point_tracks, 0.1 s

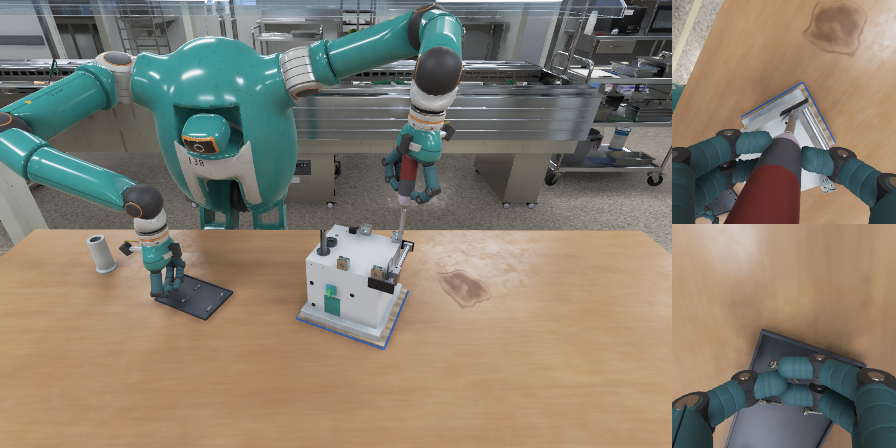R -379 154 856, 0 84 54, 4 -54 84, 0, tips 0 -6 128, 12 4 129, -12 4 130. L 139 -58 728, -9 77 63, 53 57 -62, 21, tips 0 20 129, 12 -17 130, -12 -21 130. Base. Camera 607, 0 -84 -54
0: (157.1, 248.0, 0.792)
1: (168.5, 293.2, 0.848)
2: (172.1, 287.2, 0.865)
3: (0.000, -0.006, 0.128)
4: (0.012, 0.004, 0.129)
5: (-0.012, 0.004, 0.130)
10: (420.0, 137.4, 0.652)
11: (412.8, 199.1, 0.715)
12: (399.1, 188.1, 0.741)
13: (0.000, 0.020, 0.129)
14: (0.012, -0.017, 0.130)
15: (-0.012, -0.021, 0.130)
base: (0.000, 0.000, 0.000)

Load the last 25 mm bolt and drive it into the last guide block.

0: (155.7, 243.7, 0.786)
1: (167.3, 289.4, 0.842)
2: (170.9, 283.5, 0.859)
4: (0.012, 0.003, 0.129)
5: (-0.012, 0.003, 0.129)
10: (420.0, 138.8, 0.653)
11: (410.1, 198.2, 0.721)
12: (401.4, 191.1, 0.738)
13: (0.000, 0.008, 0.122)
14: (0.012, -0.006, 0.124)
15: (-0.012, -0.010, 0.125)
